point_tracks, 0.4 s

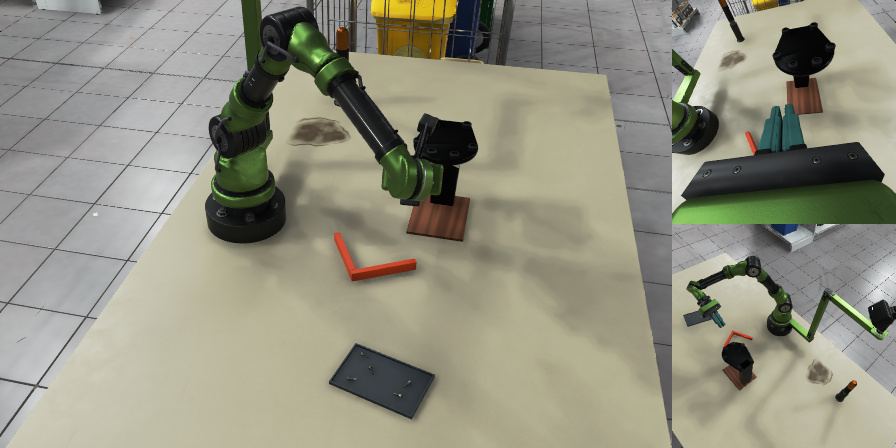R 139 -85 1220, 14 -9 99, 99 10 -13, 6. Camera 898, -1 -79 -61
0: (411.1, 176.5, 1.101)
1: (405.8, 174.6, 1.222)
2: (420.5, 175.9, 1.218)

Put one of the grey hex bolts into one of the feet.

0: (419.3, 158.1, 1.152)
1: (415.7, 139.4, 1.264)
2: (429.0, 140.4, 1.261)
